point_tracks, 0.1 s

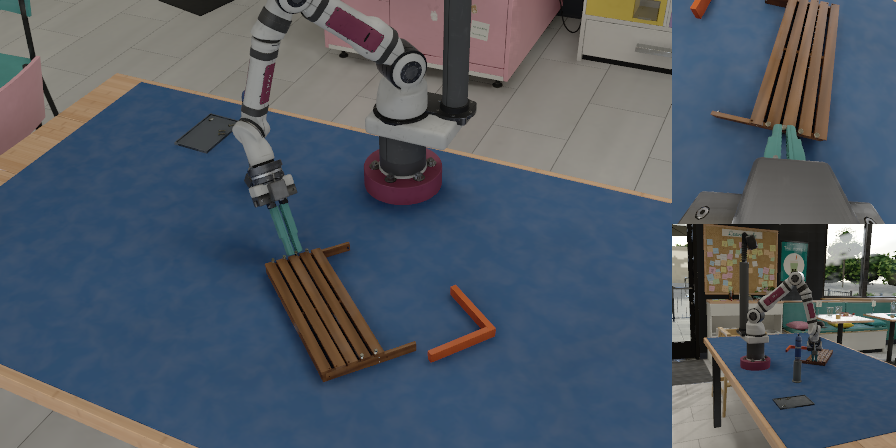R -84 46 1727, 33 94 8, -87 34 -37, 6. Camera 1130, -6 -79 -61
0: (271.6, 188.8, 1.716)
1: (298.0, 244.4, 1.731)
2: (286.2, 249.0, 1.722)

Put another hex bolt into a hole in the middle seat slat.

0: (271.7, 188.8, 1.717)
1: (301.4, 243.1, 1.734)
2: (282.8, 250.4, 1.719)
